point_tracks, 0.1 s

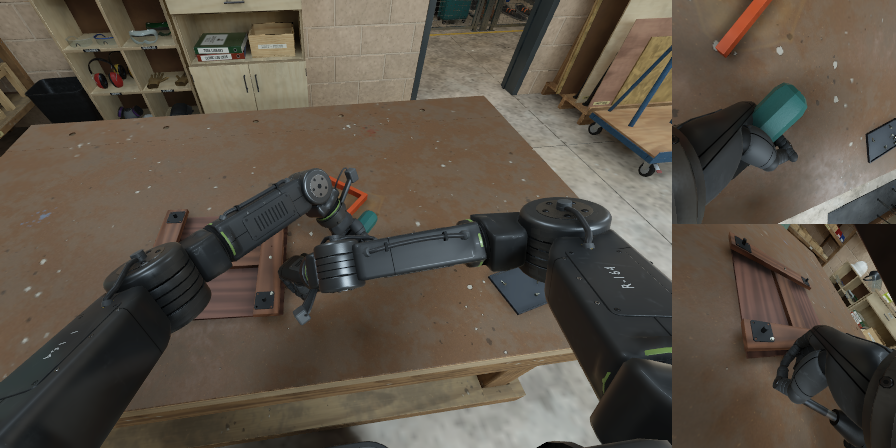R -76 137 605, 1 66 75, -77 -48 43, 0, tips 15 34 90, 16 45 91, 6 37 56, -8 35 50, -18 34 45. L 88 53 650, 78 61 -11, 6 -24 -97, 0, tips 13 -39 97, 18 -20 92, 5 -34 63, -8 -32 62, -19 -31 60. Base. Camera 596, 0 -65 -76
0: (289.6, 257.4, 0.515)
1: (300.4, 294.8, 0.601)
2: (293.2, 289.0, 0.609)
3: (0.015, 0.034, 0.090)
4: (0.016, 0.045, 0.091)
5: (0.006, 0.037, 0.056)
6: (-0.008, 0.035, 0.050)
7: (-0.018, 0.034, 0.045)
10: (332.2, 213.9, 0.663)
11: (377.0, 247.2, 0.640)
12: (375.3, 248.7, 0.660)
13: (0.013, -0.039, 0.097)
14: (0.018, -0.020, 0.092)
15: (0.005, -0.034, 0.063)
16: (-0.008, -0.032, 0.062)
17: (-0.019, -0.031, 0.060)
base: (0.000, 0.000, 0.000)

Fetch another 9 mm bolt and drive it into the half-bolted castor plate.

0: (299.0, 262.9, 0.520)
1: (308.4, 299.3, 0.606)
2: (301.2, 293.5, 0.614)
3: (0.015, 0.035, 0.088)
4: (0.016, 0.044, 0.091)
7: (-0.017, 0.034, 0.045)
10: (332.4, 213.5, 0.662)
11: (377.1, 247.0, 0.640)
12: (375.3, 248.5, 0.659)
13: (0.019, -0.054, 0.091)
14: (0.022, -0.003, 0.075)
15: (0.006, -0.034, 0.059)
16: (-0.009, -0.034, 0.055)
17: (-0.018, -0.033, 0.050)
